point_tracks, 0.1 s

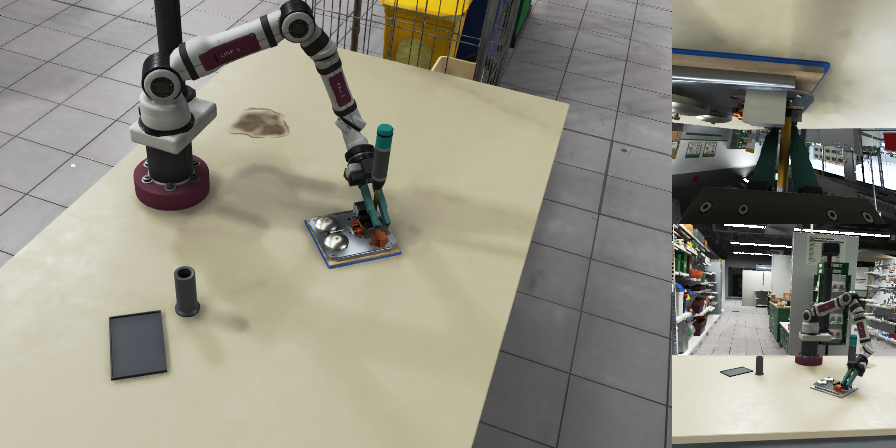R 98 -6 1606, 27 92 -29, 94 -18 30, 14. Camera 1820, 7 -76 -64
0: (364.7, 170.7, 1.641)
1: (372.9, 221.4, 1.601)
2: (387.1, 218.7, 1.611)

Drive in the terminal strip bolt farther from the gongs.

0: (364.7, 171.0, 1.641)
1: (372.8, 221.8, 1.602)
2: (387.0, 219.0, 1.612)
